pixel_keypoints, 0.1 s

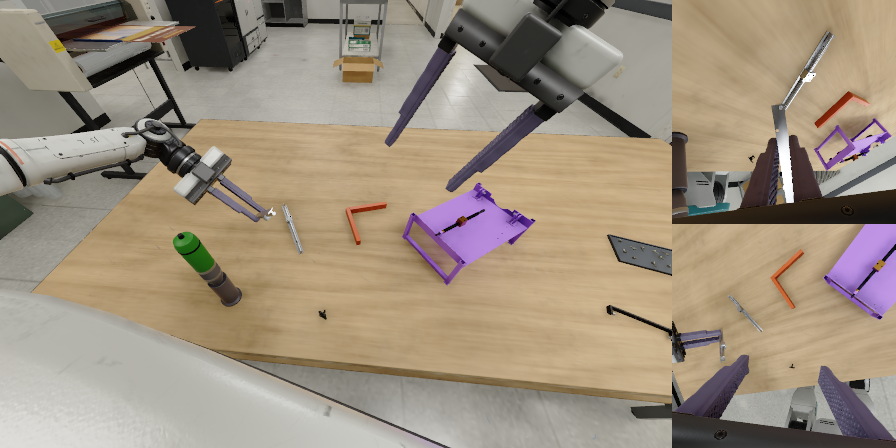R 123 -91 321, -35 52 78, 78 62 -7, 94. L -195 -25 576, 72 59 36, 52 -81 29, 14. Base. Head 18 50. Camera 539, 0 -65 -76

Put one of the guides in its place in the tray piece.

R665327614564393558596451580 L394441497441479471437490479 B500500500
